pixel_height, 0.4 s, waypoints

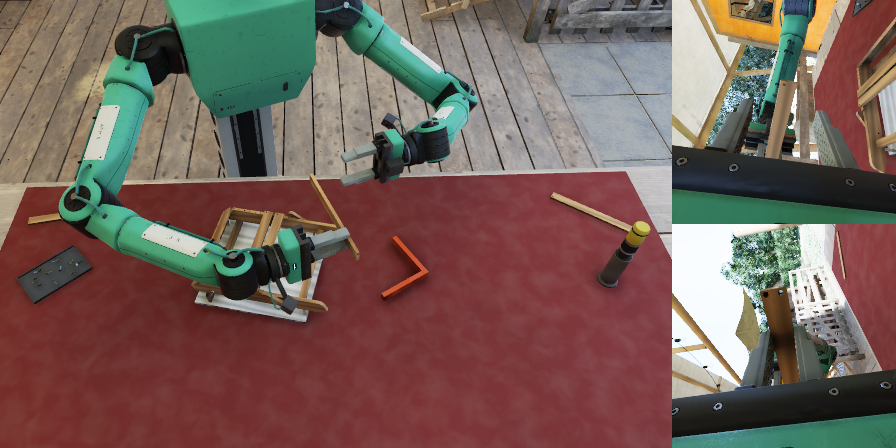R 17 847 661, 91 1 41, -1 100 -2, 21. L 29 846 849, -92 0 -40, 0 100 1, 60. Base. Camera 1136, 1 77 64, 100 -1 0

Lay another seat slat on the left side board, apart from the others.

R343239289503500499496 L346168290500500500500 B500500500
